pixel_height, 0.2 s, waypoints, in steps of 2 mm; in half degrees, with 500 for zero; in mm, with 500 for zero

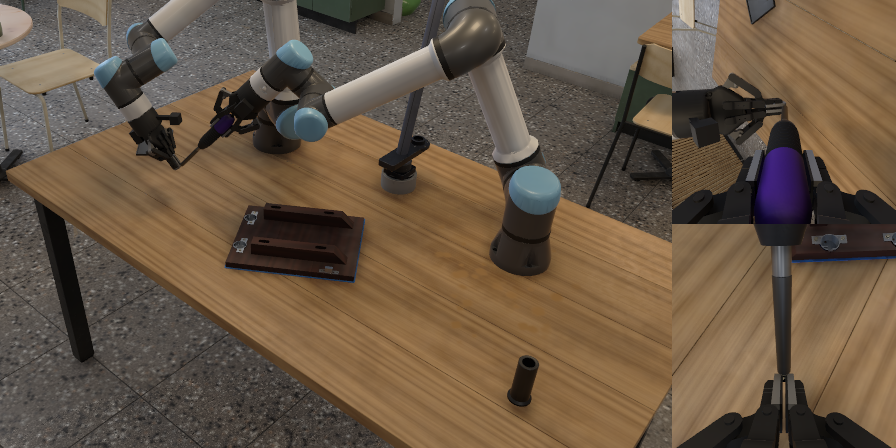R -393 992 1635, 50 86 -9, -18 0 -98, 2. L -252 869 1612, -67 74 10, 72 68 -13, 31. Camera 1866, 2 59 81, 100 -4 0

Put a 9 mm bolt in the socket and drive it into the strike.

R173159438500500500498 L222124499498502500490
